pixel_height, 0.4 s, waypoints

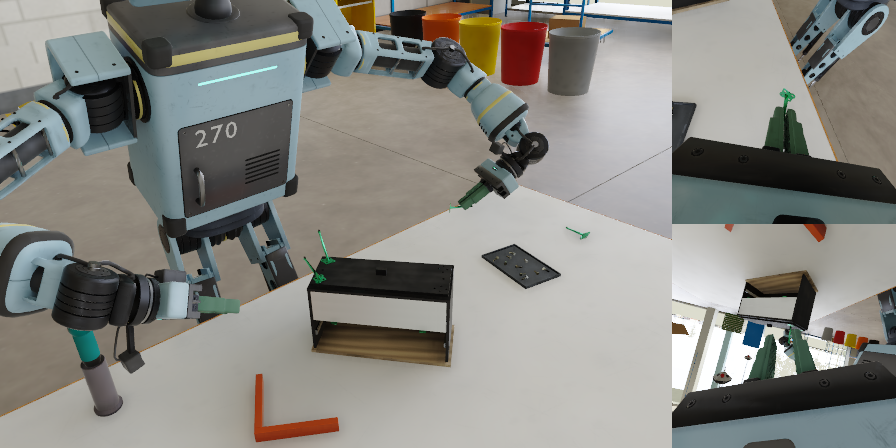R -205 512 701, 70 50 50, -71 42 57, 22. L 274 647 1257, -81 54 -23, -27 0 96, 4. Base. Camera 716, -3 48 88, 100 7 0

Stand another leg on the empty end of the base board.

R225305203 L464202069500500500496 B505476512
